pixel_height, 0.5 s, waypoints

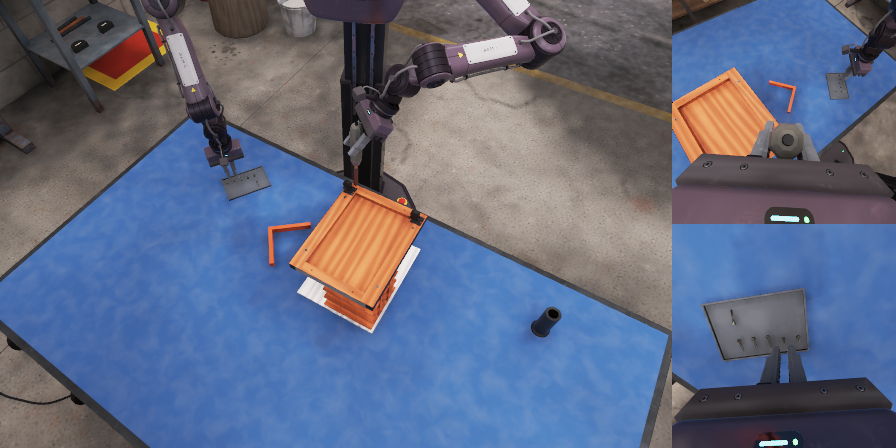R -393 1148 1000, 1 100 0, -94 1 -35, 10. L 8 840 809, -57 80 -17, -28 1 96, 29. Base. Camera 1186, -3 83 56, 100 4 0

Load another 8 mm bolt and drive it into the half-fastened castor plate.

R230172038 L351147338500500500471 B500500500
